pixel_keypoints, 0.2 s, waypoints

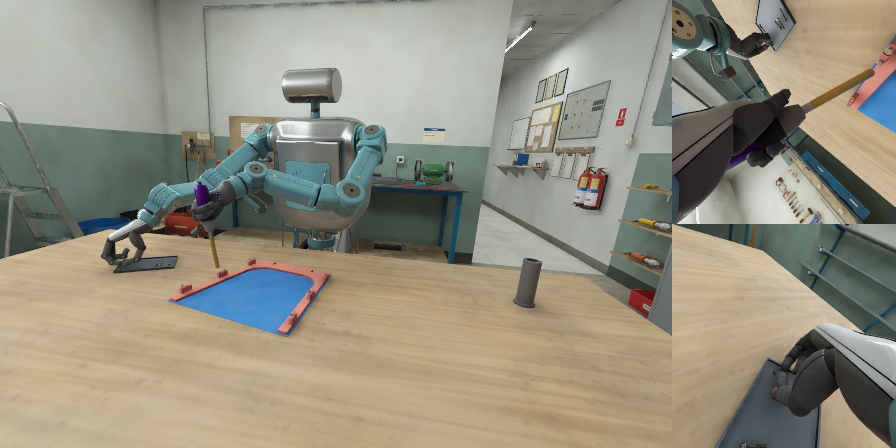R -596 120 856, 5 100 -5, -94 3 -33, 0, tips 18 37 107, 19 57 108, 6 43 74. L -336 -11 732, -2 47 -88, 97 -20 -12, 0, tips 66 -96 79, 21 -30 75, 5 -27 62. Base. Camera 353, 4 -97 -24

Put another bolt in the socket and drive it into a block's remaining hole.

R288500501293563501284564501t499500500i500500500m500500500 L379461500365489500356493501t499500501i500500492m500495495
